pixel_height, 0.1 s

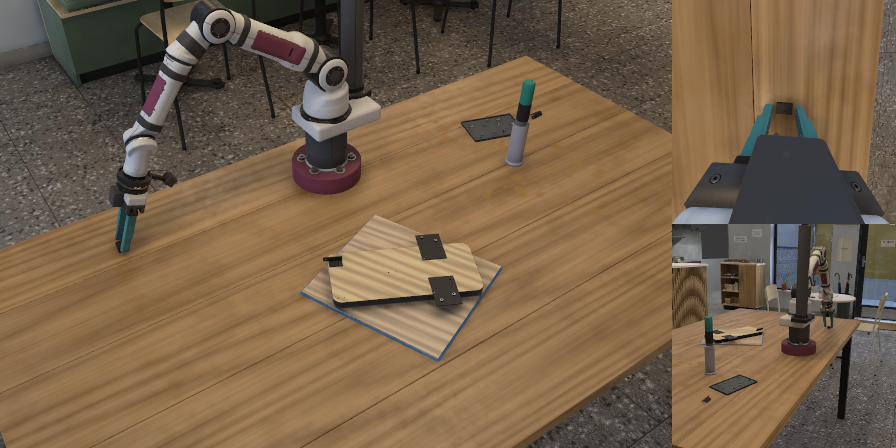R -470 1024 1134, -30 94 -16, -48 0 88, 33. Camera 1045, 0 65 76, 100 0 0

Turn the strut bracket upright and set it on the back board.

R122239022500500500468
